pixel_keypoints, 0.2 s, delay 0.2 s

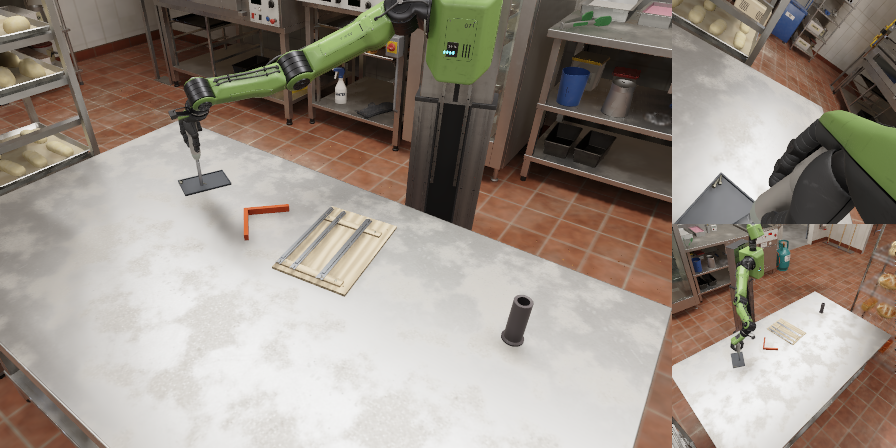R -428 -240 1505, 2 77 63, -57 -52 64, 22, tips 16 21 124, 24 57 125, 6 58 125, -11 43 57. Base. Camera 845, 0 -81 -59

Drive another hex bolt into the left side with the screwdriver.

R350323504360380506357374500t501520496i498491497m500492496r500500499
